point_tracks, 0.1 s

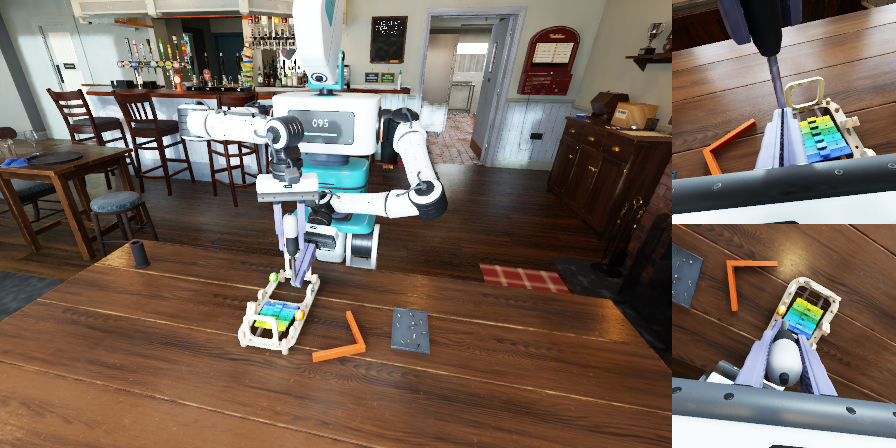R -105 46 760, -1 89 46, -99 5 -11, 34. L -101 147 826, -28 82 -50, -95 -15 29, 2. Base. Camera 644, 1 -89 -45
0: (287.8, 195.3, 0.705)
1: (302.4, 241.5, 0.762)
2: (279.4, 242.8, 0.757)
10: (310.7, 240.6, 0.886)
11: (292.2, 279.1, 0.829)
12: (299.9, 280.7, 0.823)
base: (0.000, 0.000, 0.000)

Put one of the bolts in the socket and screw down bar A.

0: (287.8, 195.1, 0.706)
1: (300.3, 241.9, 0.761)
2: (281.6, 242.4, 0.758)
10: (310.8, 240.3, 0.886)
11: (292.5, 278.7, 0.829)
12: (299.6, 280.3, 0.823)
